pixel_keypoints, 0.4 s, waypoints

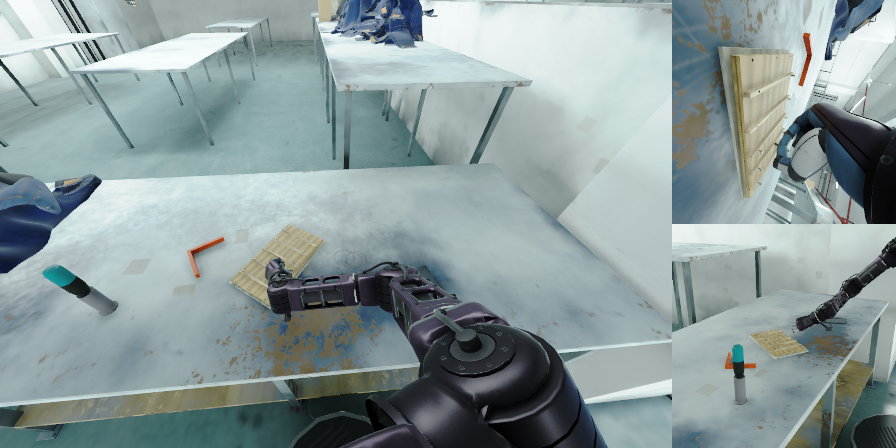R -157 146 736, 34 -9 94, -93 -19 31, 0, tips 14 33 91, 16 44 92, 6 37 60, -8 34 54, -17 33 48. Base. Head -34 44. Camera 694, 0 -71 -70

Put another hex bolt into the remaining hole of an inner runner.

R421592527448565517443562516t500501499i500499499m500500499r500500499l500500500 B500500500
